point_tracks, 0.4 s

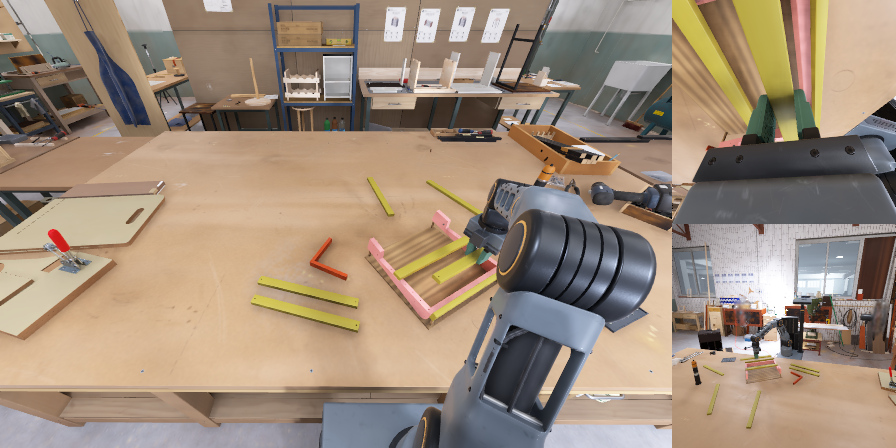R 388 82 666, 0 76 65, 49 56 -66, 26. Base. Camera 1383, 0 -76 -65
0: (495.2, 219.1, 0.589)
1: (469.2, 247.6, 0.682)
2: (484.0, 258.4, 0.651)
base: (0.000, 0.000, 0.000)

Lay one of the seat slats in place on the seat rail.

0: (478.6, 236.0, 0.600)
1: (459.0, 264.9, 0.684)
2: (465.0, 269.9, 0.671)
